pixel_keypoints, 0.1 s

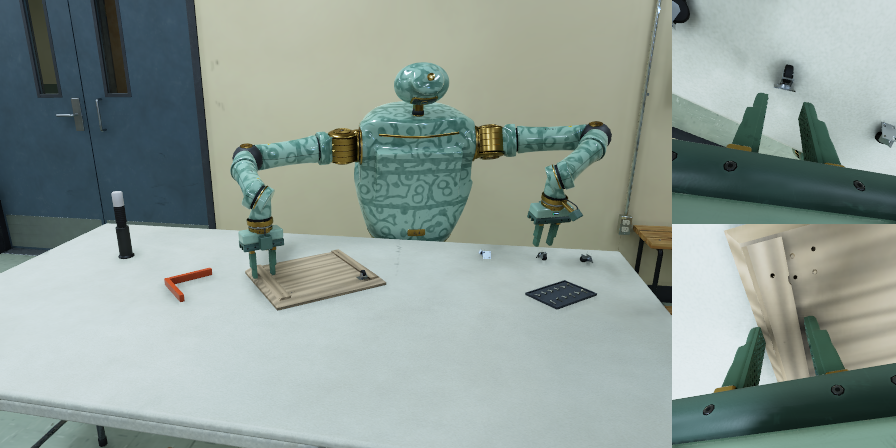R -197 130 1401, 2 95 30, 89 -16 42, 40. L 610 51 1519, -2 86 50, -99 7 -16, 32. Base. Camera 578, -2 -95 -30

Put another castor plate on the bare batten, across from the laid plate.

R424498496417565496438558496 L713478506
